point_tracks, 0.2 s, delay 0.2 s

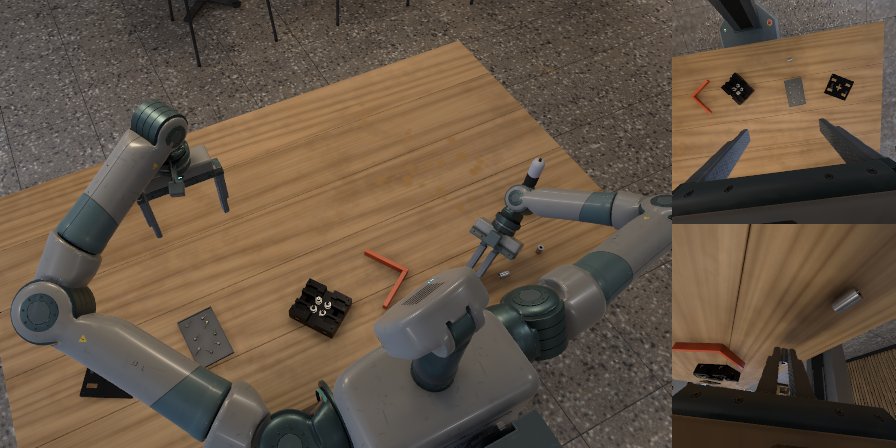R 348 154 1550, -48 83 29, 73 56 -39, 15. L -289 -13 1163, -1 57 82, -90 36 -26, 128. Base. Camera 1403, 1 -56 -83
0: (491.0, 243.8, 1.515)
1: (460.5, 276.8, 1.556)
2: (471.3, 284.7, 1.543)
10: (177.3, 178.6, 1.064)
11: (154.2, 230.1, 1.144)
12: (225.4, 203.2, 1.182)
base: (0.000, 0.000, 0.000)

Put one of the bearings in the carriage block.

0: (464.7, 236.0, 1.483)
1: (443.7, 276.4, 1.516)
2: (449.6, 279.9, 1.503)
10: (177.2, 178.7, 1.064)
11: (154.2, 230.1, 1.144)
12: (225.3, 203.2, 1.182)
base: (0.000, 0.000, 0.001)
